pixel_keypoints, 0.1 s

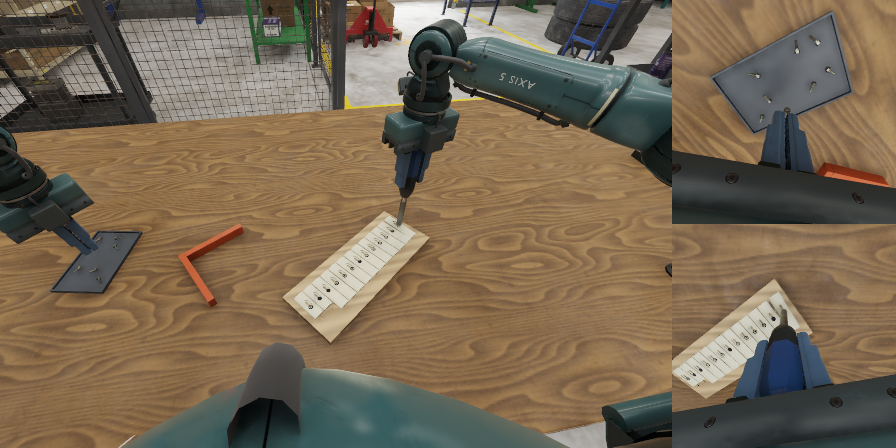R 135 -86 541, 0 70 71, 91 -29 29, 28. L -450 39 532, 10 69 72, 65 -59 48, 2. Base. Camera 472, 0 -69 -72

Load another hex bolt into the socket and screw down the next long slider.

R585337499567432508576428493 L198461479264532475254539485 B500500500
